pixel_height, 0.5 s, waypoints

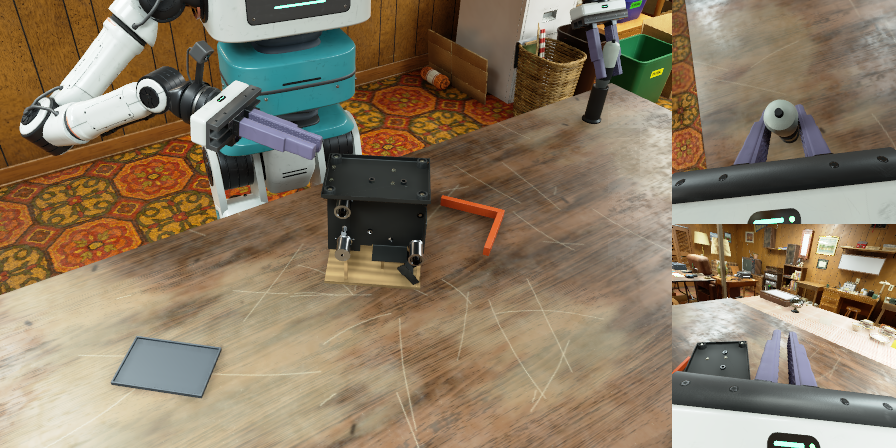R -41 483 786, 90 16 -40, -40 0 -92, 12. L 659 661 1410, 21 82 -54, -93 0 -37, 37. Base. Camera 798, 0 63 78, 100 1 0

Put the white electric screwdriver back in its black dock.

R310145315500500500500 L607072135500500500533 B500500500
